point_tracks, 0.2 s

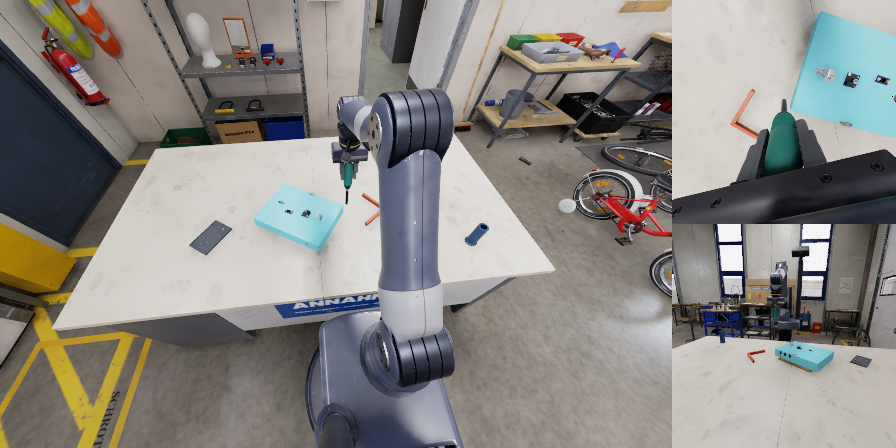R 42 -168 775, 0 60 80, -99 9 -7, 31. Base. Head -6 54. Camera 801, 0 -59 -81
0: (349.0, 144.0, 0.679)
1: (354.5, 173.9, 0.777)
2: (339.9, 175.0, 0.773)
base: (0.000, 0.000, 0.000)
head: (-0.103, 0.941)

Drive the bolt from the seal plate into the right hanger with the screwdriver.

0: (350.2, 143.7, 0.678)
1: (351.1, 174.0, 0.775)
2: (345.0, 174.4, 0.774)
base: (0.000, 0.014, 0.000)
